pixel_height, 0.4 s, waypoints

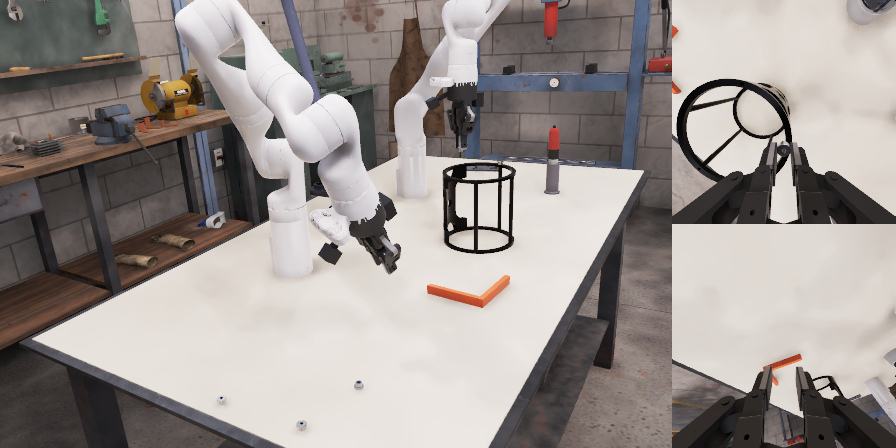R 51 416 958, 27 86 43, -55 -23 80, 26. L 302 330 1502, -4 100 -4, -25 3 97, 15. Camera 588, -3 34 94, 100 8 0

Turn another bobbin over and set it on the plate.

R369299128462448499500 L460147234506506496493
